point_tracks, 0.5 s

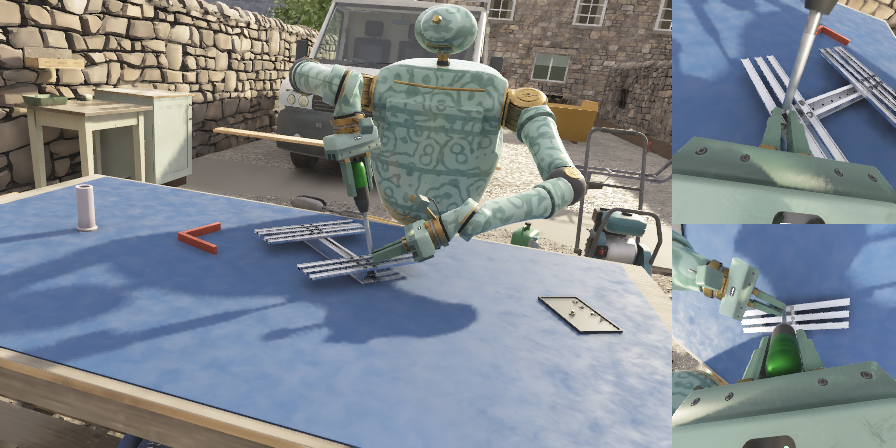R 50 -76 1045, 19 94 28, -80 31 -51, 34. L 92 70 1087, -90 38 20, 8 -31 95, 9. Base. Camera 457, 9 -95 -31
0: (348.8, 130.6, 1.012)
1: (368.7, 183.6, 1.059)
2: (348.7, 190.5, 1.031)
10: (428.4, 234.5, 1.063)
11: (377.1, 252.3, 1.101)
12: (377.0, 257.2, 1.073)
base: (0.000, 0.000, 0.000)

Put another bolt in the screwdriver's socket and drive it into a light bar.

0: (351.1, 122.5, 1.018)
1: (365.7, 177.2, 1.063)
2: (349.3, 181.7, 1.040)
10: (447.6, 228.9, 1.057)
11: (395.9, 248.6, 1.096)
12: (397.5, 255.4, 1.068)
